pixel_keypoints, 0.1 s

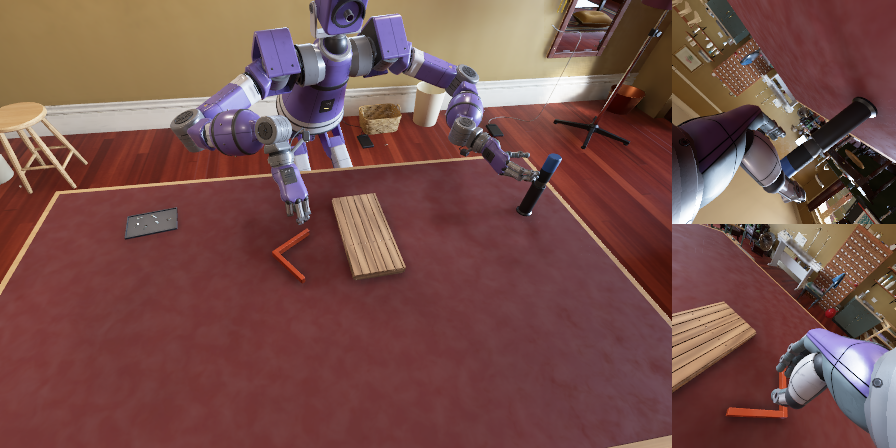R -99 -29 913, -2 68 73, 40 68 -62, 27, tips 15 26 125, 24 68 126, 7 68 126, -10 40 66. L 574 -172 1025, 99 14 -5, 14 -81 57, 85, tips 15 3 124, 21 -95 127, 4 -99 125, -12 -100 121. Base. Camera 789, 2 -68 -73

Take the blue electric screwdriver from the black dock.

R459430500459475497464490503t500500500i500499500r500500500 L659406498696398495703432501t500499500i500496498m500503500r500504500 B500500500
